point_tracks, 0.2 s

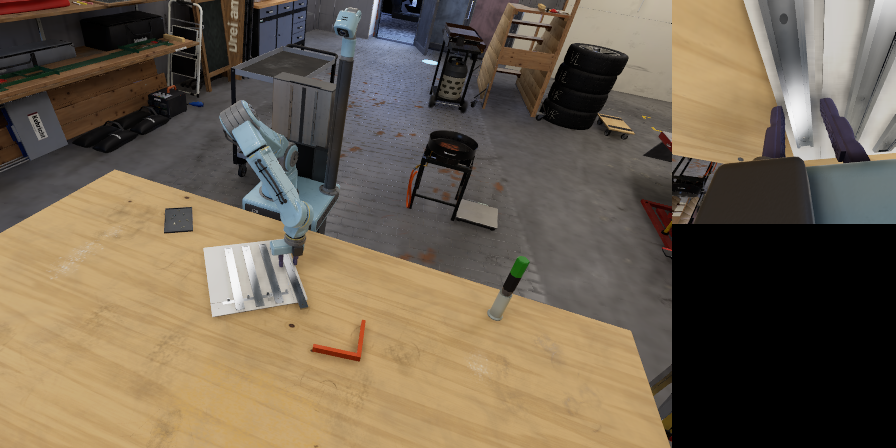R -141 124 1345, -12 80 59, -93 11 -34, 36. Base. Camera 1691, 12 -80 -58
0: (294.6, 232.0, 1.274)
1: (300.6, 259.1, 1.355)
2: (284.2, 261.5, 1.336)
base: (0.000, 0.000, 0.000)

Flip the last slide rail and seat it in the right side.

0: (294.3, 234.0, 1.278)
1: (300.2, 261.1, 1.358)
2: (283.8, 263.5, 1.339)
